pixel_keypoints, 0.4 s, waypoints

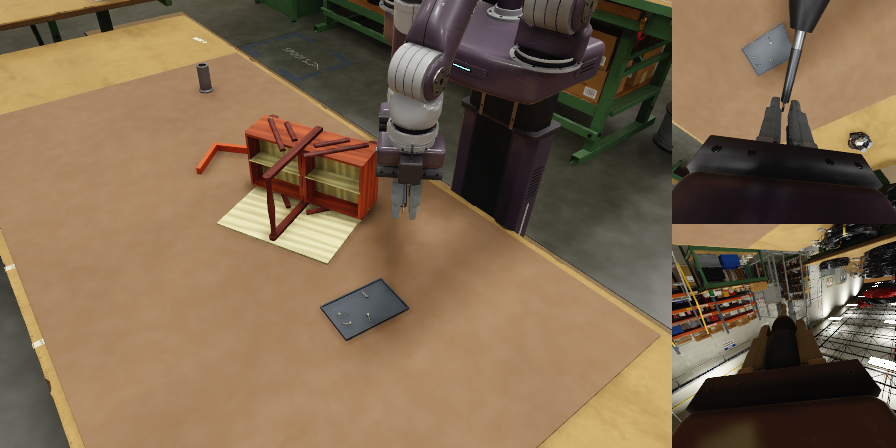R 119 -120 923, -10 74 -67, 100 6 -8, 34. L 107 -25 828, 0 76 65, 100 6 -8, 14. Base. Camera 802, 0 -77 -64

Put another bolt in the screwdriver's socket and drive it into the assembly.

R566332500558394500570394503 L573401455578502459555501458 B500500500
